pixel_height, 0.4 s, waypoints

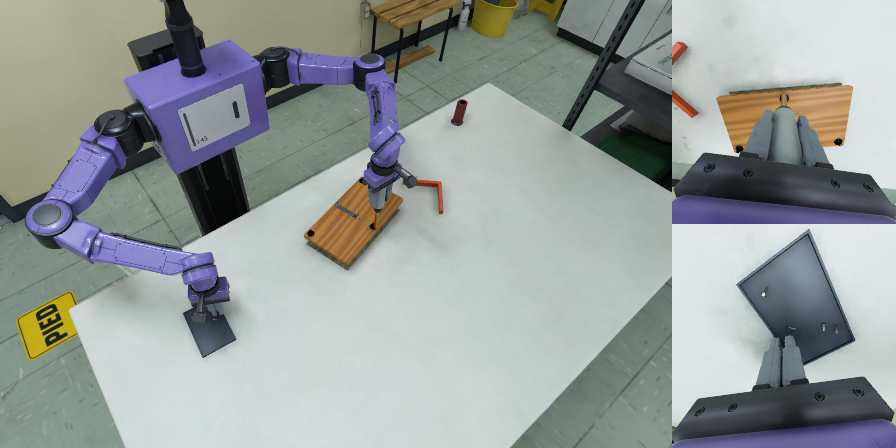R -318 1052 514, 0 100 0, -98 0 -19, 6. L 126 900 778, 1 100 -1, -79 0 -61, 32. Base. Camera 1088, 0 79 61, 100 0 0

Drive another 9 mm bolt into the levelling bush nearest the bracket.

R233294020500500500498 L378198186500500500468 B500500500
